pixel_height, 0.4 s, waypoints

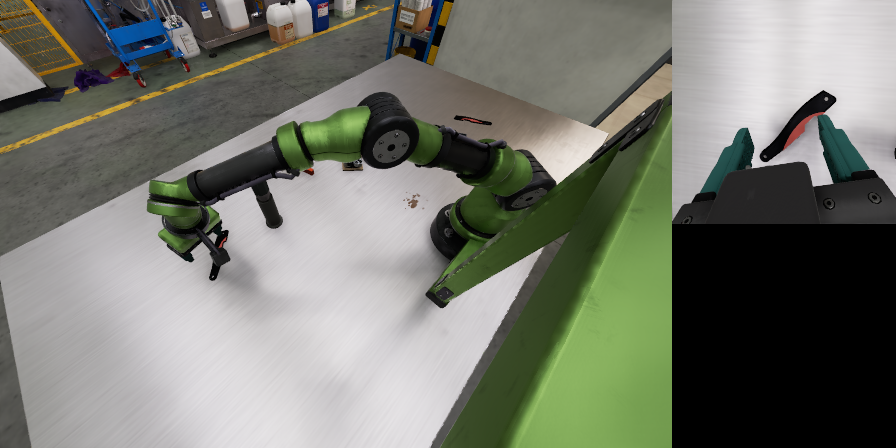R -310 460 241, -34 93 15, 51 5 86, 70. Camera 532, 0 84 54, 100 0 0

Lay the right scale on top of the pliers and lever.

R193240057512466519482
